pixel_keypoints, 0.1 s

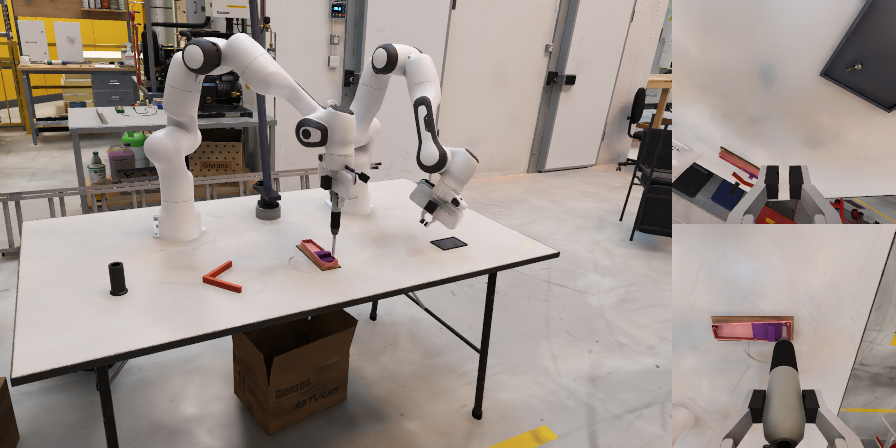R 3 -72 1596, -5 93 37, 47 35 -81, 30. L 316 -7 1825, -51 81 30, 69 59 -42, 9. Camera 746, 5 -93 -37

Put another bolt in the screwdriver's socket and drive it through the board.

R502408500497460497503467502 L610451502597499502589490509
